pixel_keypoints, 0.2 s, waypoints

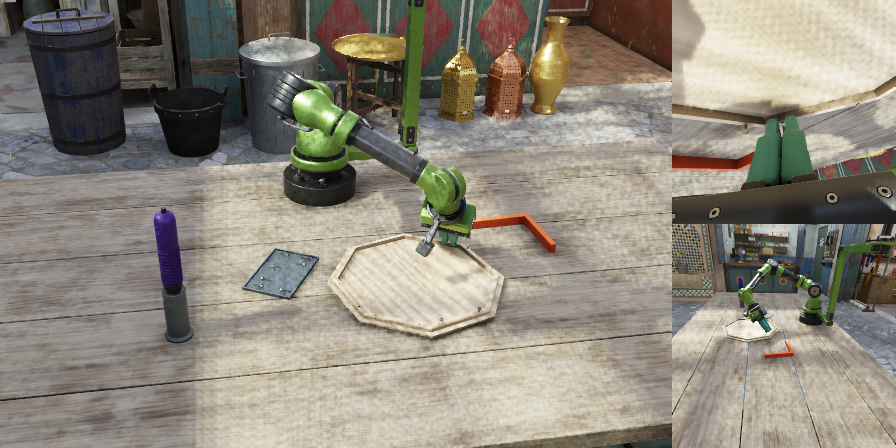R 227 25 1418, 19 40 89, -92 -24 30, 6. Camera 1527, 1 -87 -50

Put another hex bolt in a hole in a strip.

R610482501617521502607518500
